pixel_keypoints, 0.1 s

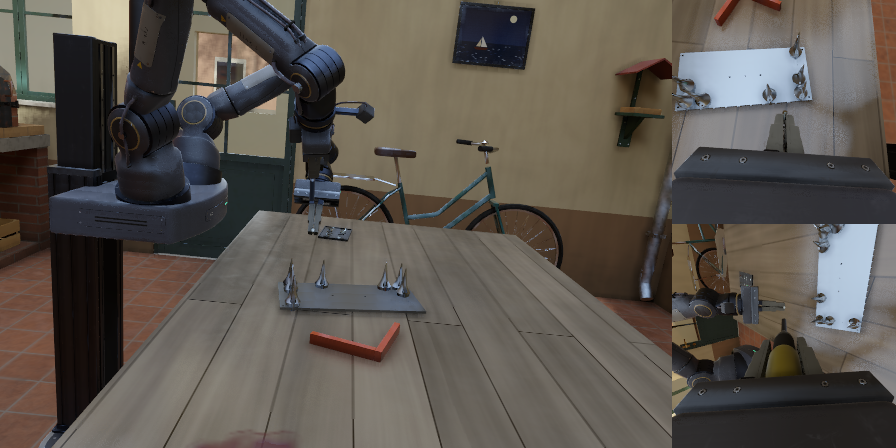R -44 -118 970, -7 52 85, 8 85 -52, 35. L -54 12 1200, -9 92 -39, -100 -9 0, 2. Base. Camera 415, 9 -97 -23

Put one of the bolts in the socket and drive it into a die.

R478344500476402491476414509 L482440496473505495479507495 B500500500
